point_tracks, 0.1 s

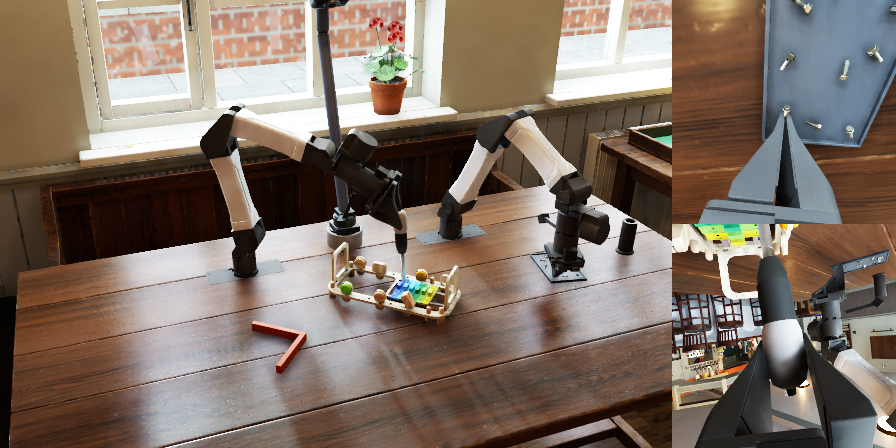R 150 -2 1744, 84 54 -2, 26 -38 89, 34. L 557 125 1867, 1 90 44, 100 -2 2, 2. Camera 952, -1 -90 -44
0: (355.6, 194.6, 1.746)
1: (395.8, 226.3, 1.720)
2: (400.0, 217.8, 1.768)
10: (559.8, 229.8, 1.814)
11: (558.0, 271.9, 1.867)
12: (549.4, 272.0, 1.867)

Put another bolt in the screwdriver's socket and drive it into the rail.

0: (354.1, 195.2, 1.751)
1: (395.1, 225.1, 1.727)
2: (398.6, 218.5, 1.767)
10: (559.8, 229.8, 1.814)
11: (557.6, 271.9, 1.867)
12: (549.8, 272.0, 1.867)
